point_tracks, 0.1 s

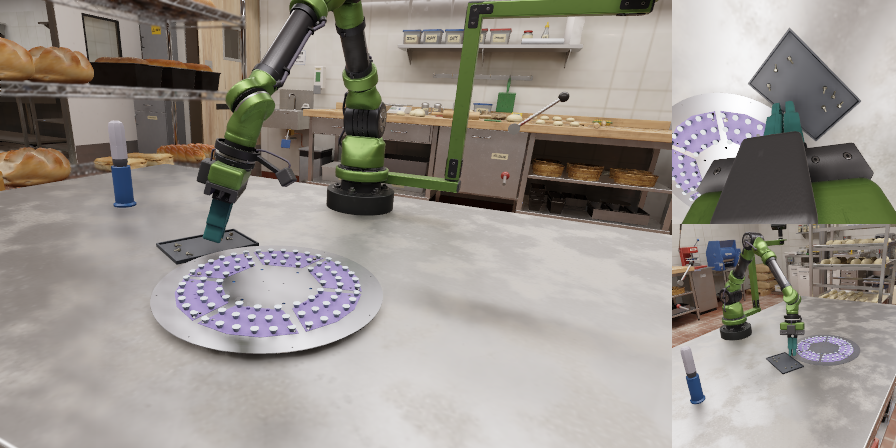R -202 14 662, -34 90 28, -4 -31 95, 7. Camera 263, 5 -95 -30
0: (232.6, 163.4, 0.629)
1: (211.5, 233.9, 0.650)
2: (215.5, 228.7, 0.675)

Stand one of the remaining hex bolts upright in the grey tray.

0: (213.5, 160.6, 0.617)
1: (205.9, 236.5, 0.634)
2: (204.3, 231.0, 0.658)
